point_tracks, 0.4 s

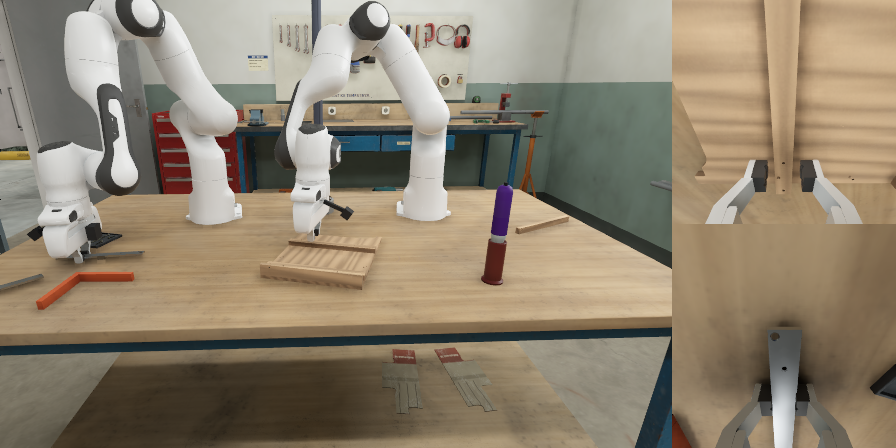R -656 81 1016, 1 94 34, -13 -33 93, 18. L -61 26 1067, 0 94 33, -25 32 -91, 28. Camera 1186, 0 -94 -33
0: (70.3, 210.1, 0.975)
1: (77.7, 257.3, 0.998)
2: (84.7, 251.3, 1.033)
10: (312.0, 189.8, 1.028)
11: (310.0, 235.8, 1.046)
12: (315.3, 229.7, 1.089)

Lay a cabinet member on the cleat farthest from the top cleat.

0: (70.5, 210.2, 0.975)
1: (79.5, 256.0, 1.006)
2: (83.2, 252.8, 1.025)
10: (311.6, 182.0, 1.021)
11: (309.8, 228.4, 1.039)
12: (315.1, 222.6, 1.083)
